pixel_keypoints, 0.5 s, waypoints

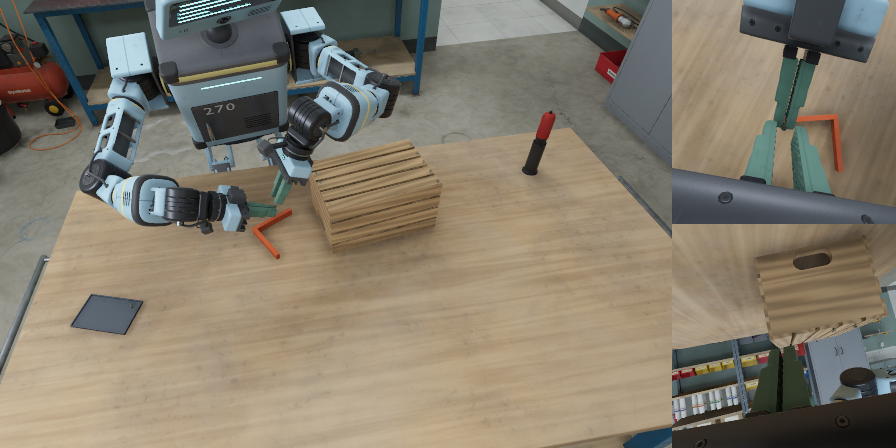R -158 -32 1047, 83 5 55, -38 -66 64, 2. L -137 -66 1022, -39 75 54, -38 -66 65, 16. Base. Camera 931, -4 -68 -73

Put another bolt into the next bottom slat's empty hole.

R386474500434482502433477498 L456406516436461514441475514
